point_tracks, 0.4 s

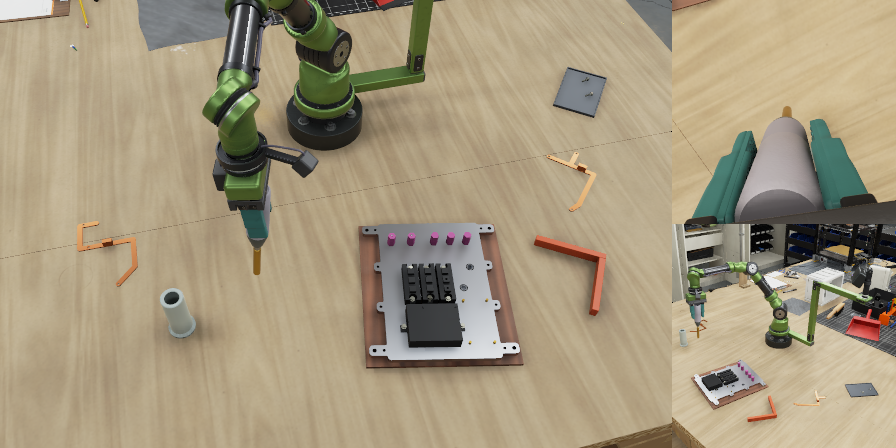R -116 -9 980, 7 62 78, -4 78 -62, 40. Camera 1033, 0 -61 -79
0: (244.4, 161.3, 0.886)
1: (260.8, 201.7, 0.998)
2: (256.2, 232.5, 0.961)

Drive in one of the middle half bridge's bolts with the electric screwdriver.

0: (311.6, 147.7, 0.903)
1: (324.8, 191.6, 1.011)
2: (319.4, 216.3, 0.981)
